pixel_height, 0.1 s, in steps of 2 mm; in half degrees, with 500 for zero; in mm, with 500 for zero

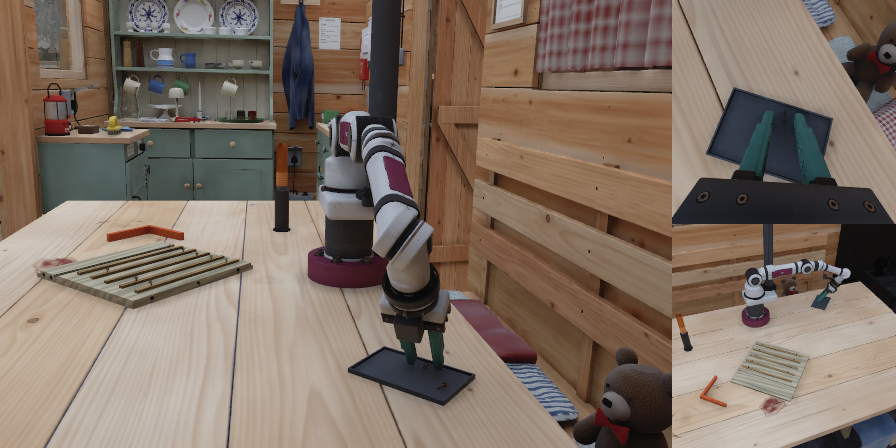R 132 367 794, 22 83 52, 92 0 -40, 27. Camera 1149, 1 22 98, 100 -2 0

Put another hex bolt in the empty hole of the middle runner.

R424360389500500500486
